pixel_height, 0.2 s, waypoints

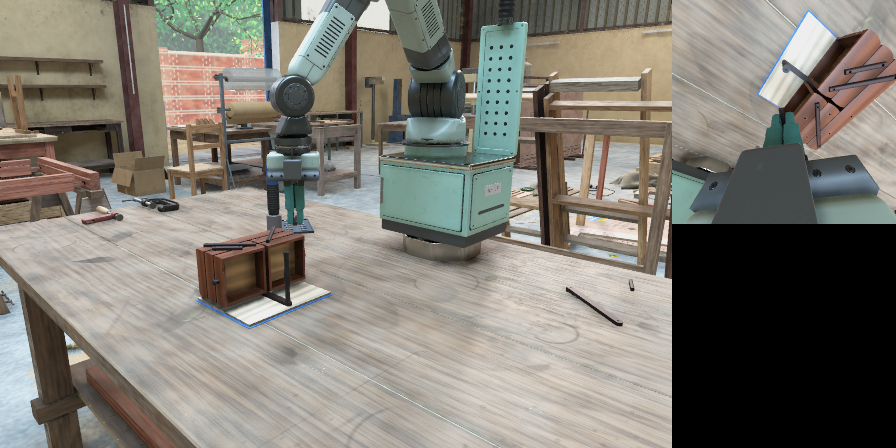R -79 229 915, 0 100 -1, -100 0 -1, 6. Camera 389, 0 26 97, 100 1 0

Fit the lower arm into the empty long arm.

R285210166500500500497
